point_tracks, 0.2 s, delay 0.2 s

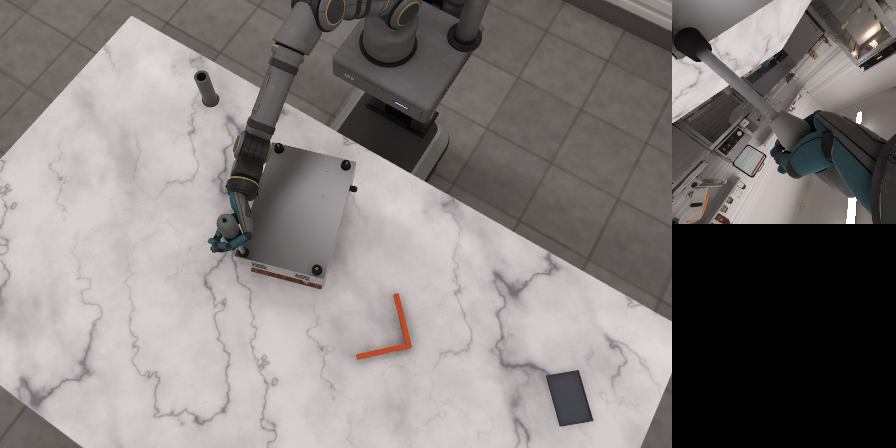R -236 48 1054, -73 66 -15, 67 68 -28, 0, tips 12 38 100, 19 38 102, 3 26 95. Base. Camera 2072, 0 -32 -95
0: (260.5, 207.3, 1.072)
1: (211.0, 244.2, 1.057)
2: (217.2, 251.4, 1.052)
3: (0.012, 0.038, 0.100)
4: (0.019, 0.038, 0.102)
5: (0.003, 0.026, 0.095)
base: (0.000, 0.000, 0.000)

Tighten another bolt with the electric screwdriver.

0: (259.9, 202.6, 1.044)
1: (208.9, 240.3, 1.029)
2: (215.3, 247.6, 1.023)
3: (0.016, 0.051, 0.095)
4: (0.013, 0.021, 0.092)
5: (0.002, 0.021, 0.090)
